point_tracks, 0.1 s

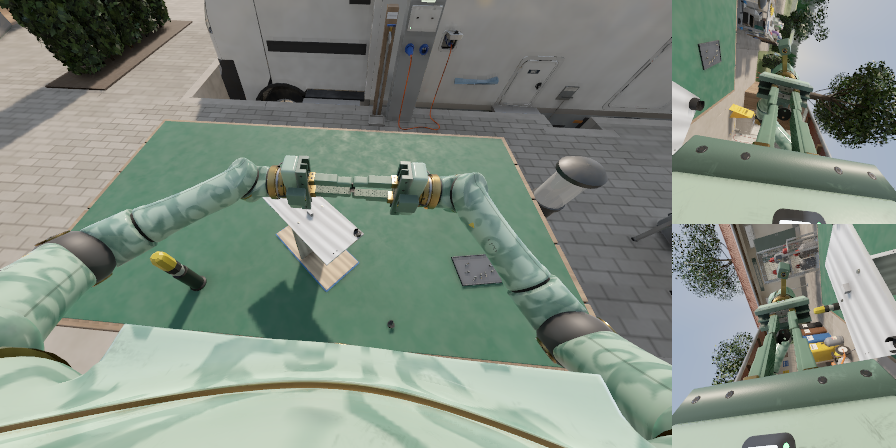R 46 -74 458, -100 -6 5, 1 54 84, 25. L 20 -76 459, 100 7 -4, 0 -55 -84, 19. Base. Head 5 57. Camera 675, 0 -55 -84
0: (417.1, 190.2, 0.452)
1: (358.4, 179.2, 0.439)
2: (356.7, 194.1, 0.477)
10: (286.8, 182.4, 0.464)
11: (345.0, 179.4, 0.443)
12: (344.3, 192.3, 0.476)
base: (0.000, 0.000, 0.000)
head: (0.094, 0.991)

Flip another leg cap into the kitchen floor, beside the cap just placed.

0: (417.0, 190.5, 0.452)
1: (357.9, 183.8, 0.450)
2: (357.1, 190.5, 0.466)
10: (286.7, 182.4, 0.464)
11: (344.8, 182.7, 0.451)
12: (344.4, 189.4, 0.467)
